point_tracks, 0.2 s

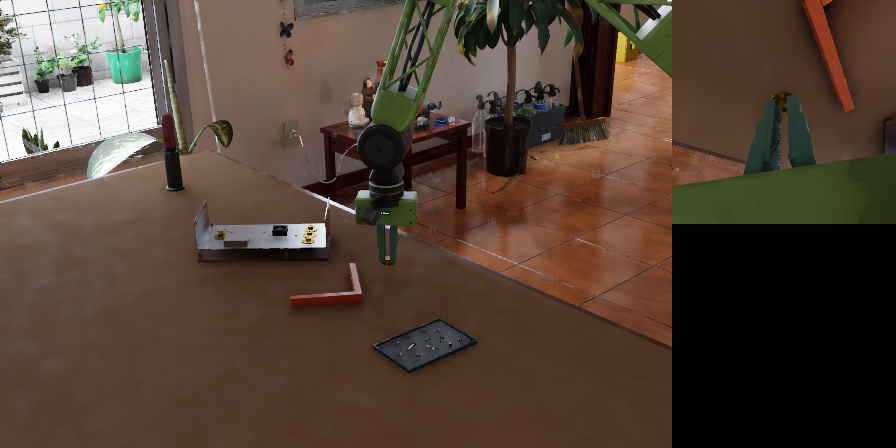R 99 75 1547, 4 92 39, -98 -3 19, 9. Base. Camera 725, -4 -92 -39
0: (385.7, 203.7, 1.500)
1: (394.5, 262.3, 1.544)
2: (379.3, 261.6, 1.550)
base: (0.000, 0.000, 0.000)

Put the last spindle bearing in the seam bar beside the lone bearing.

0: (384.8, 200.4, 1.499)
1: (391.2, 259.0, 1.544)
2: (380.7, 258.6, 1.548)
